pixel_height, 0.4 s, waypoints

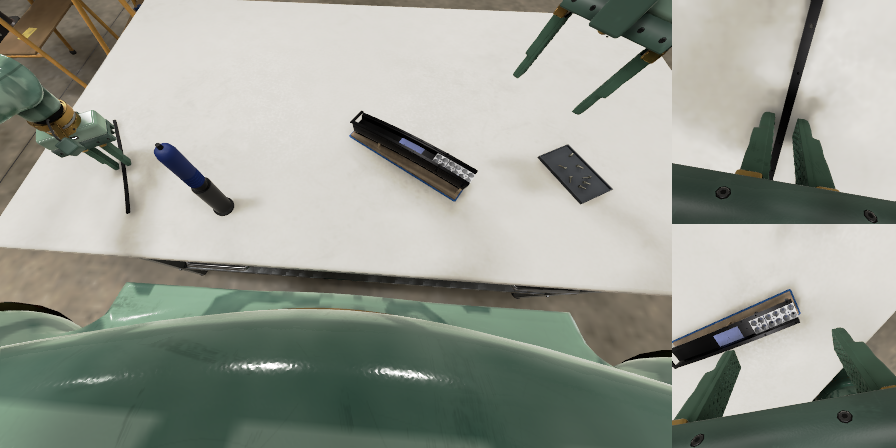R 307 222 297, -1 100 0, 65 1 -76, 84. L -544 467 348, 0 100 0, -90 0 -43, 18. Base. Camera 479, 0 93 36, 100 0 0

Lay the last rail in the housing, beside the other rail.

R553083257500500500500 L119161010500500500487 B500500500
